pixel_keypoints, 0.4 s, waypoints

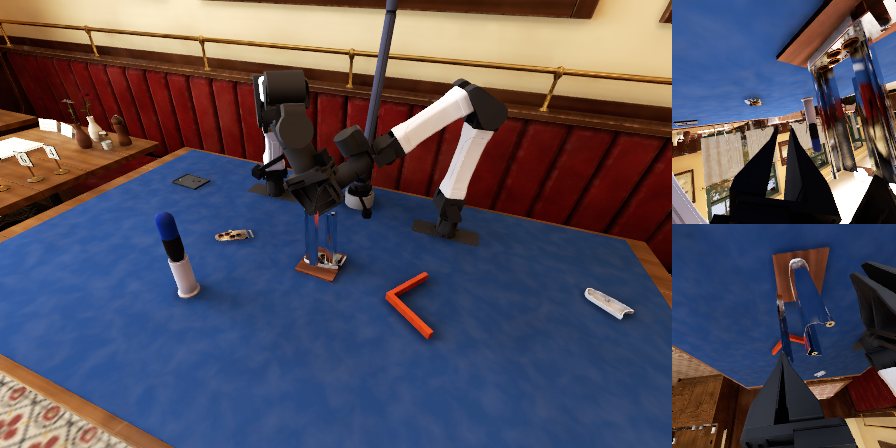R -57 -29 665, 41 82 39, 30 -53 79, 0. L -52 -28 817, -83 56 6, 12 27 -95, 15. Camera 560, 4 -81 -58

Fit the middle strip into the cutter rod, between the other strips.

R452404524474479528478472527 L516446500480486500479481500
